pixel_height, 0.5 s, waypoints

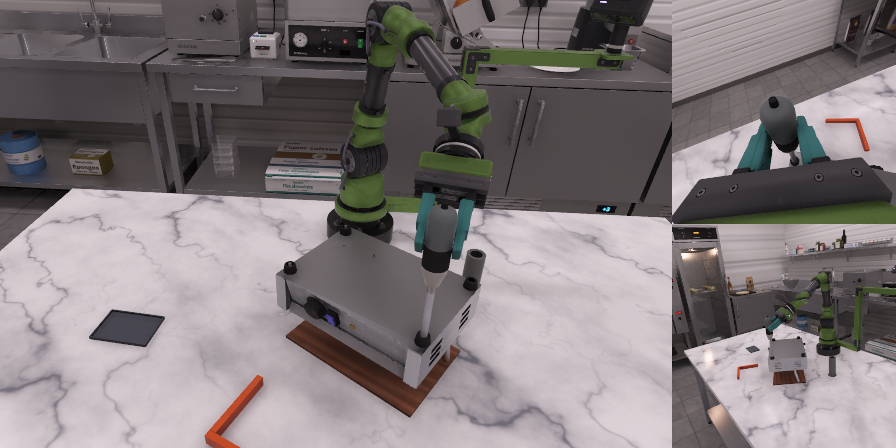R 137 334 490, -27 53 -81, -95 0 32, 36. Camera 666, 1 53 85, 100 -2 0

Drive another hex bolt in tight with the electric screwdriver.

R437243332501499500464
